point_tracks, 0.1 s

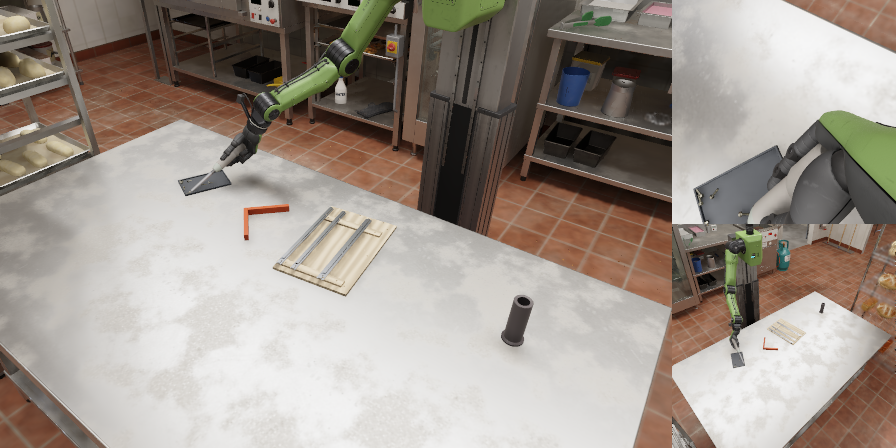R -347 -202 1593, -69 72 -12, 4 20 98, 21, tips 16 18 124, 24 53 126, 7 55 126, -10 43 56. Base. Camera 845, 0 -81 -59
0: (252.5, 133.1, 1.607)
1: (224.1, 157.3, 1.573)
2: (227.4, 161.5, 1.613)
3: (0.016, 0.018, 0.124)
4: (0.024, 0.053, 0.126)
5: (0.007, 0.055, 0.126)
6: (-0.010, 0.043, 0.056)
base: (0.000, 0.000, 0.000)

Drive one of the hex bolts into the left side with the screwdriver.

0: (252.2, 133.0, 1.606)
1: (224.4, 158.0, 1.579)
2: (226.5, 160.7, 1.604)
3: (0.018, 0.037, 0.120)
4: (0.022, 0.043, 0.121)
5: (0.005, 0.042, 0.119)
